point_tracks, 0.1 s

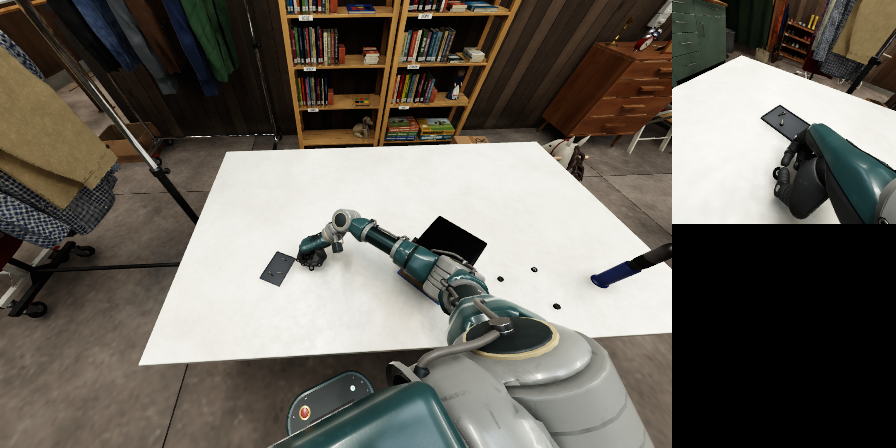R -89 146 773, -9 83 56, -99 -12 2, 0, tips 17 37 106, 19 53 108, 7 44 69, -10 41 61, -22 39 56. Base. Head -22 52. Camera 714, 0 -61 -79
0: (310.1, 238.0, 0.707)
1: (312.0, 265.7, 0.773)
2: (306.3, 265.0, 0.774)
3: (0.017, 0.037, 0.106)
4: (0.019, 0.053, 0.108)
5: (0.007, 0.044, 0.069)
6: (-0.010, 0.041, 0.061)
7: (-0.022, 0.039, 0.056)
base: (0.000, 0.000, 0.000)
head: (-0.386, 0.909)

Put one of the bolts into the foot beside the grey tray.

0: (309.1, 241.7, 0.694)
1: (311.9, 266.2, 0.773)
2: (306.1, 265.5, 0.773)
3: (0.017, 0.039, 0.106)
4: (0.019, 0.052, 0.108)
7: (-0.021, 0.040, 0.056)
head: (-0.388, 0.909)
